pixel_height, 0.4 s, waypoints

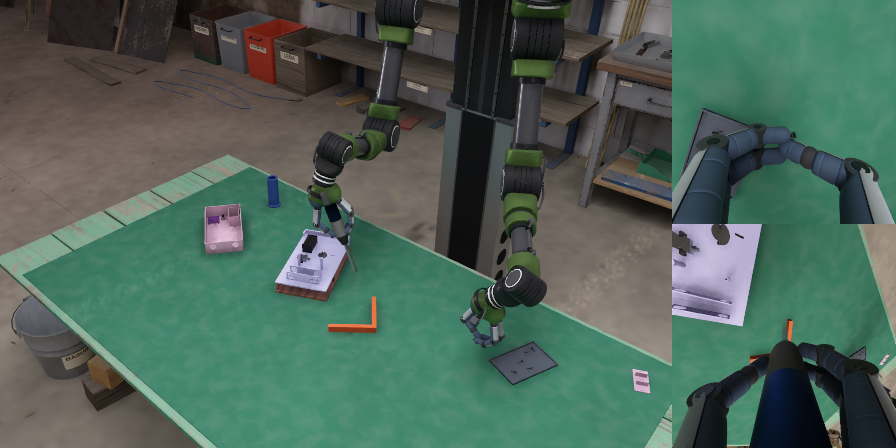R -4 999 1488, 33 93 -14, 94 -32 12, 26, tips 0 -21 144, 12 23 146, -12 21 146. L 349 1161 1218, -10 99 1, -72 -8 69, 0, tips 0 4 128, 12 -3 130, -12 -4 131. Base. Camera 1231, -1 55 84, 100 1 0

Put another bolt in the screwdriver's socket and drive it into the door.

R354253228490516472485t500519493i500483494m500486495 L452330100503506525500t500497498i500503498m500504498 B500500500
